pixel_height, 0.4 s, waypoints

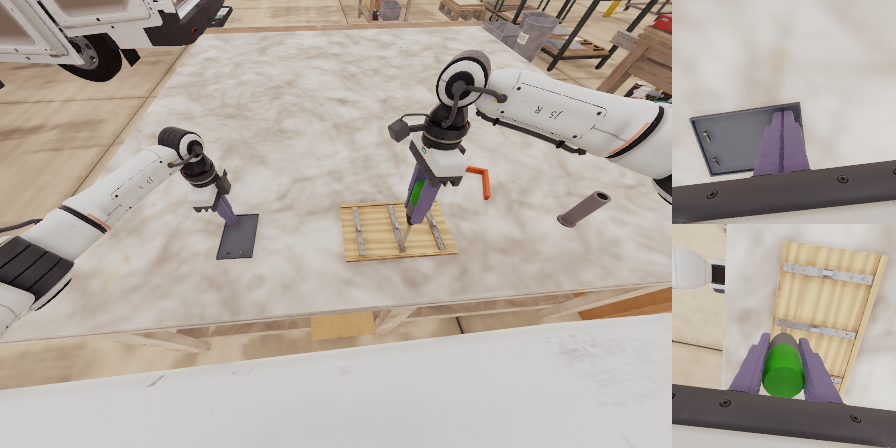R 176 401 312, -1 99 -13, -9 13 99, 37. L -311 541 389, 0 100 0, -6 0 100, 2. Base. Camera 556, 0 82 57, 100 0 0

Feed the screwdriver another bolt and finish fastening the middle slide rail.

R408199150471500498490 L230217021501500499498 B500500500
